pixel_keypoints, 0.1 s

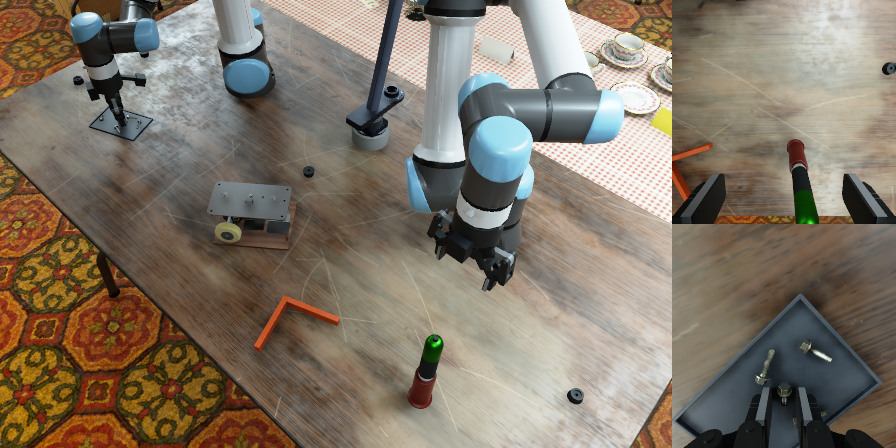R -592 -295 1607, 0 63 78, 39 72 -58, 19. L 212 72 965, 0 62 78, 73 53 -43, 85. Camera 1859, 0 -63 -78

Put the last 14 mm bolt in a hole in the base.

R273286501 L640496500653591500601537500
